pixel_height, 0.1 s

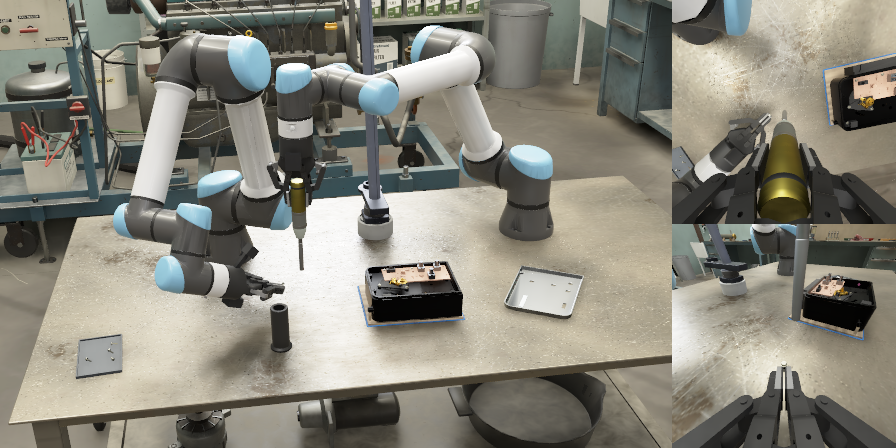R -169 977 1733, 75 43 51, 56 0 -83, 2. L -104 757 1762, -1 100 0, 99 1 -12, 36. Camera 1045, -1 43 90, 100 3 0

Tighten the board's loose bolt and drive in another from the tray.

R286283072502511497498 L297195289500500500491
